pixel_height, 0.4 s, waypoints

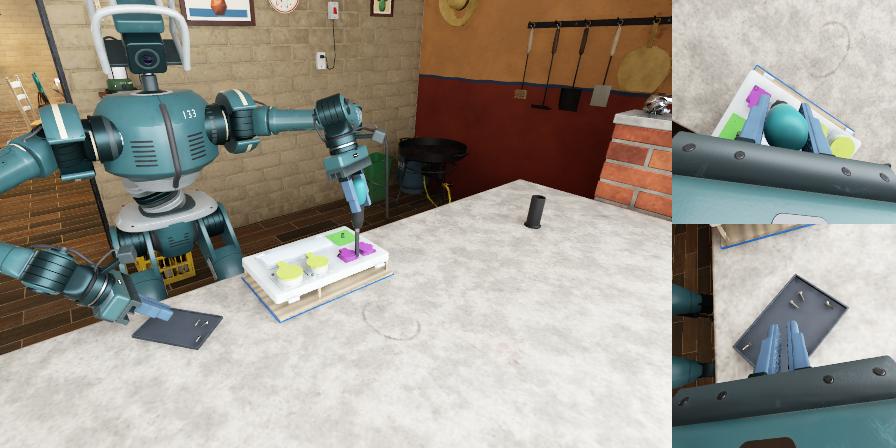R -346 481 612, 57 71 41, 58 -1 -81, 9. L 51 332 795, 29 94 -20, -56 0 -83, 34. Base. Camera 530, 0 43 90, 100 1 0

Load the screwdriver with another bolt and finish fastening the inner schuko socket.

R163311049500500500501 L359205192500500501466 B500500500
